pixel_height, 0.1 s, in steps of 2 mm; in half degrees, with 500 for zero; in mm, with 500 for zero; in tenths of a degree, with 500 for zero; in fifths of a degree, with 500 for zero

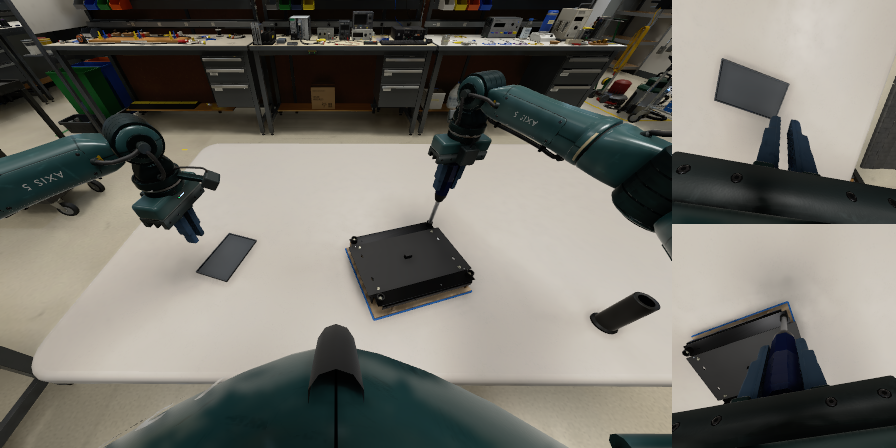R 270 346 487, 1 100 0, 99 -1 16, 29. L -298 369 340, 0 100 0, -17 0 -99, 10. Base. Head 0 45. Camera 1302, 0 71 71, 100 0 0

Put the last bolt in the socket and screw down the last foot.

R443183477499500501472 L194233466500500500500 B500500500 E501500
